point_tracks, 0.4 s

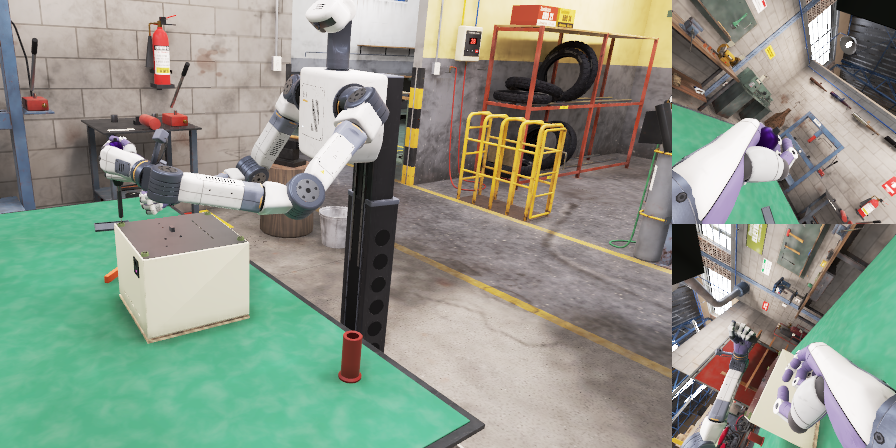R -504 -81 1570, 68 7 -73, -73 17 -66, 0, tips 17 36 106, 18 58 107, 6 43 74, -10 40 66, -22 39 59. L -527 -190 1311, -29 -41 86, 93 8 35, 0, tips 35 -64 102, 20 -38 67, 6 -37 67, -9 -33 63, -22 -31 60. Base. Camera 655, 5 -94 -32
0: (145.5, 194.1, 1.658)
1: (165.8, 194.8, 1.576)
2: (159.4, 195.8, 1.563)
3: (0.017, 0.036, 0.106)
4: (0.018, 0.058, 0.107)
5: (0.006, 0.043, 0.074)
6: (-0.010, 0.040, 0.066)
7: (-0.022, 0.039, 0.059)
10: (116.0, 160.4, 1.207)
11: (123.5, 145.7, 1.314)
12: (114.7, 144.6, 1.307)
13: (0.035, -0.064, 0.102)
14: (0.020, -0.038, 0.067)
15: (0.006, -0.037, 0.067)
16: (-0.009, -0.033, 0.063)
17: (-0.022, -0.031, 0.060)
base: (0.000, 0.000, 0.000)

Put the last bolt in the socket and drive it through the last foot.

0: (145.6, 194.1, 1.658)
1: (165.9, 194.7, 1.577)
2: (159.5, 195.7, 1.563)
3: (0.017, 0.037, 0.106)
6: (-0.010, 0.040, 0.065)
7: (-0.021, 0.039, 0.059)
10: (115.8, 161.7, 1.207)
11: (123.4, 147.1, 1.315)
12: (114.6, 146.0, 1.308)
13: (0.034, -0.065, 0.102)
14: (0.020, -0.044, 0.058)
15: (0.005, -0.046, 0.059)
16: (-0.011, -0.043, 0.054)
17: (-0.023, -0.041, 0.047)
